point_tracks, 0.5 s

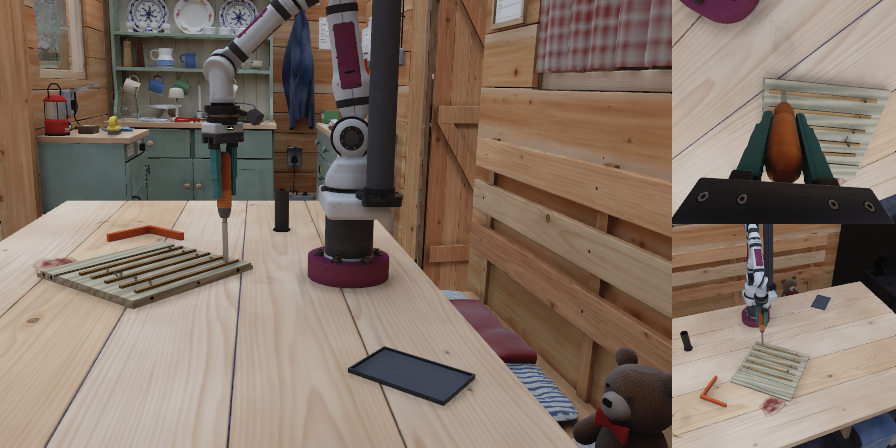R -228 -68 1256, -1 98 22, -56 17 -81, 30. Camera 1149, 2 -98 -22
0: (222.0, 130.5, 1.229)
1: (232.1, 188.2, 1.276)
2: (214.8, 191.4, 1.235)

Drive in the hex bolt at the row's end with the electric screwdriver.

0: (222.5, 132.1, 1.230)
1: (227.5, 190.6, 1.264)
2: (220.5, 191.9, 1.248)
